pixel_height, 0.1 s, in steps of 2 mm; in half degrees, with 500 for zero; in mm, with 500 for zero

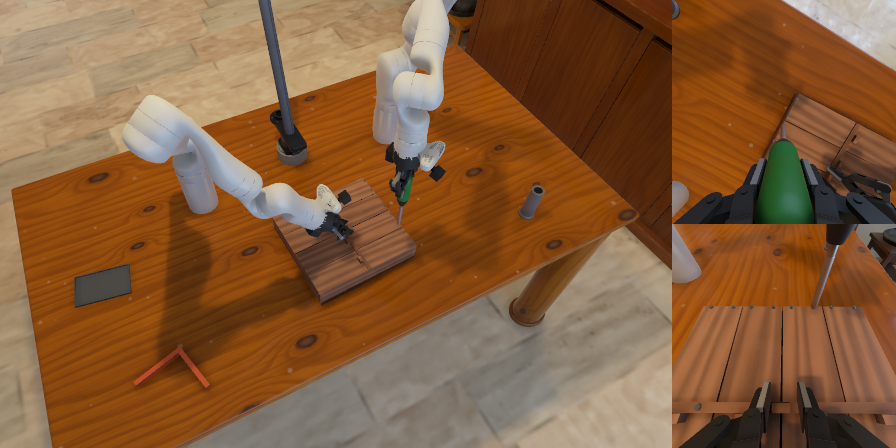R 29 1116 785, 55 77 32, 50 0 -87, 28. L 181 976 814, 2 100 0, -55 1 -84, 37. Camera 1966, 0 82 58, 100 -1 0

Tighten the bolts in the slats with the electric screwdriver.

R343225425 L402186492500500500463
